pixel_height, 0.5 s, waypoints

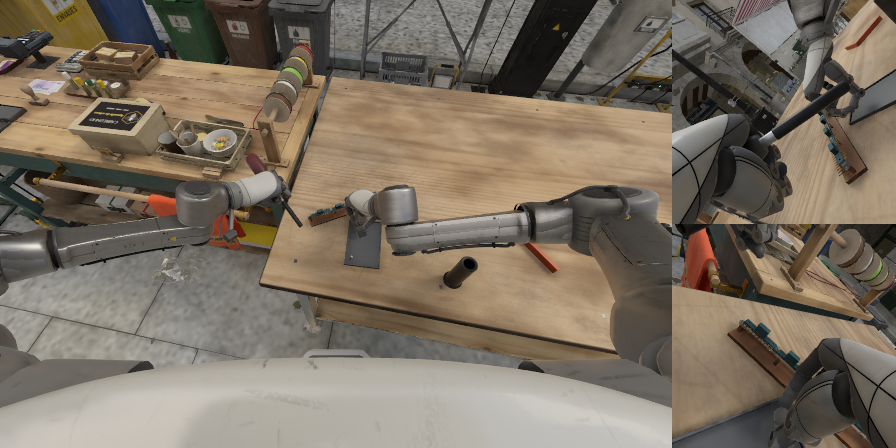R 58 661 412, 0 100 0, -52 0 85, 0, tips 19 44 122, 20 56 123, 7 48 68, -11 47 60. L -141 591 449, 24 88 42, -82 41 -40, 0, tips 23 -66 114, 22 -45 69, 5 -43 69, -11 -39 64. Base. Head 0 58. Camera 681, 0 85 53, 100 0 0

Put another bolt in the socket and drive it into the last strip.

R356221034500473500500t500505497i501495498m500500500r500500500 L283197091500500500500t501496497i501500496m501492495r500492494 B500500500
